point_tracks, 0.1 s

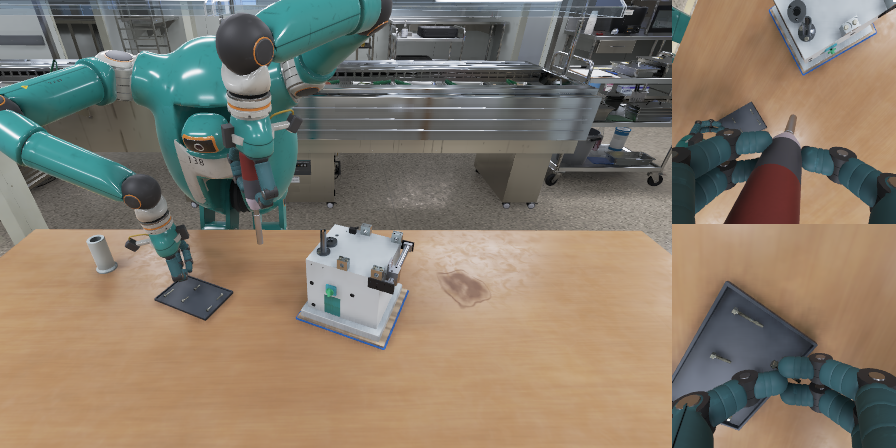R -356 119 882, 12 78 62, -27 -57 77, 0, tips 0 -6 129, 12 4 130, -12 4 130. L -133 -45 618, -8 77 64, 54 57 -62, 21, tips 0 20 129, 12 -17 131, -12 -20 130. Base. Camera 607, 0 -84 -54
0: (163.9, 234.8, 0.807)
1: (184.4, 276.0, 0.874)
2: (184.8, 270.3, 0.890)
3: (0.000, -0.006, 0.129)
4: (0.012, 0.004, 0.130)
5: (-0.012, 0.004, 0.130)
10: (250.3, 128.5, 0.541)
11: (260.0, 202.4, 0.605)
12: (249.9, 189.2, 0.631)
13: (0.000, 0.020, 0.129)
14: (0.012, -0.017, 0.131)
15: (-0.012, -0.020, 0.130)
base: (0.000, 0.000, 0.000)

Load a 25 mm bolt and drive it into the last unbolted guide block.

0: (163.1, 235.4, 0.798)
1: (188.4, 275.8, 0.865)
2: (187.6, 270.4, 0.880)
3: (0.000, -0.005, 0.128)
4: (0.012, 0.004, 0.129)
10: (250.2, 127.9, 0.541)
11: (258.0, 199.4, 0.609)
12: (251.6, 191.1, 0.626)
13: (0.000, 0.007, 0.121)
14: (0.012, -0.006, 0.124)
15: (-0.012, -0.011, 0.125)
